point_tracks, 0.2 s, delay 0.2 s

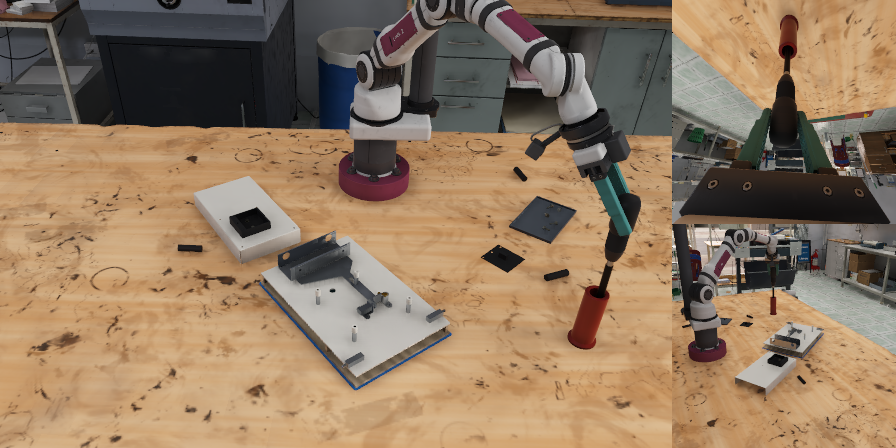R 439 -7 937, 49 84 24, 53 -50 68, 37. Camera 815, 0 -80 -60
0: (594.8, 149.3, 0.908)
1: (621.3, 227.7, 0.918)
2: (629.2, 209.0, 0.956)

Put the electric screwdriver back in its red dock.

0: (586.5, 177.2, 0.938)
1: (612.8, 251.1, 0.952)
2: (619.4, 235.4, 0.984)
